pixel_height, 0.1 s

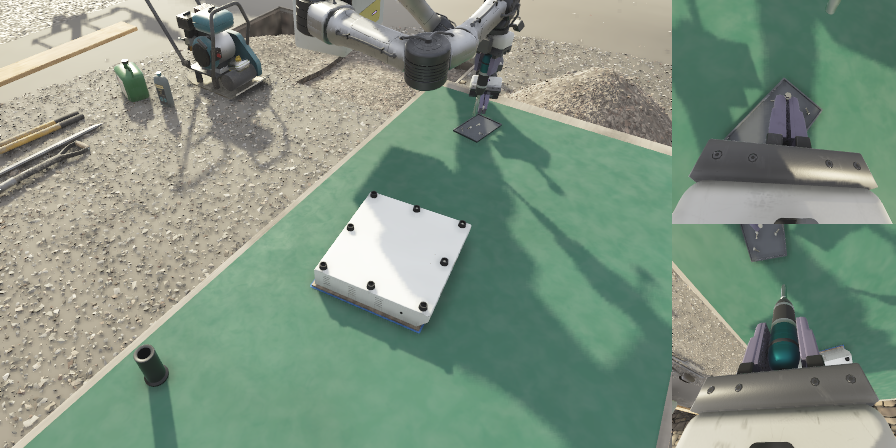R 422 607 1246, -1 100 0, 72 1 -70, 31. L 478 800 1349, -18 54 -82, -98 1 22, 2. Base. Camera 878, 0 70 71, 100 1 0

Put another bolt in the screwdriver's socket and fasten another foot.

R491058273500483499469 L482107080492498502498 B500500500
